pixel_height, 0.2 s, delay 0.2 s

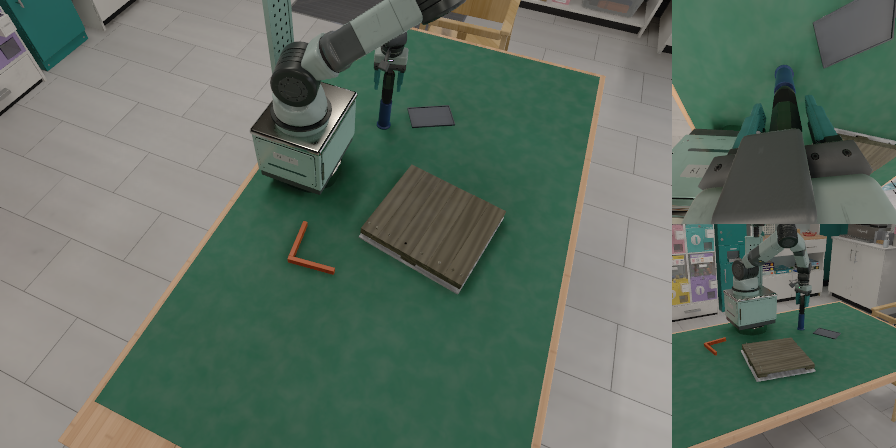R 162 942 1159, 0 100 0, 99 0 -15, 58. Camera 1108, 0 83 56, 100 0 0

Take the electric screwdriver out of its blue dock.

R387085165500500500460
